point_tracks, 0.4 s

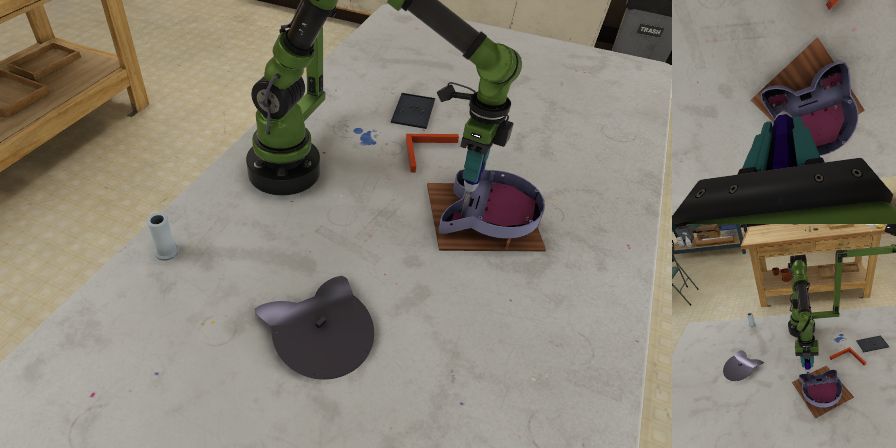R 267 -105 1037, 0 71 70, 51 -60 62, 28. Camera 811, 1 -71 -70
0: (486.1, 115.1, 0.953)
1: (469.2, 175.1, 1.023)
2: (477.8, 161.8, 1.052)

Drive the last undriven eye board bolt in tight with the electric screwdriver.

0: (490.2, 118.7, 0.948)
1: (473.7, 173.3, 1.029)
2: (477.4, 167.6, 1.041)
